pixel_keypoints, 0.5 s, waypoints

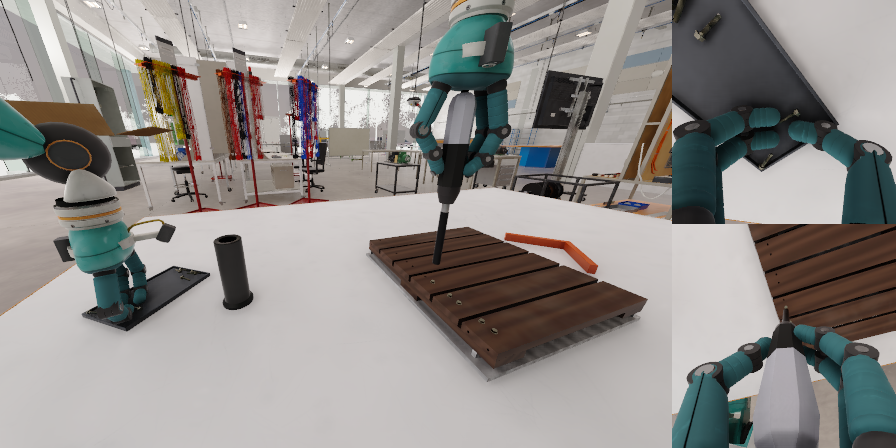R 152 -80 297, -1 93 37, 100 -2 7, 19, tips 0 -18 144, 12 17 146, -12 18 146. L -322 136 351, 0 94 34, 51 29 -81, 7, tips 0 13 129, 12 -12 130, -12 -11 130. Base. Head -4 20. Camera 250, 0 -94 -34

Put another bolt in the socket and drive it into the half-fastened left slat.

R634246500604409502622409498t500527486i500478490m500478491 L268526500293636507296624492t500495500i500507500m500505500 E501500
